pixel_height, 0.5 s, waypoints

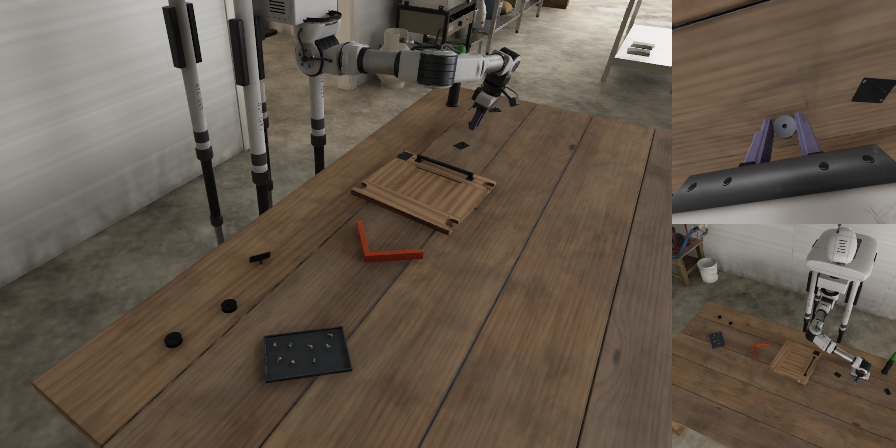R 467 646 1416, -21 97 13, -55 0 -84, 30. Base. Camera 672, 0 60 80, 100 0 0

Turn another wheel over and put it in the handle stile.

R473122028477500464495 B500500500
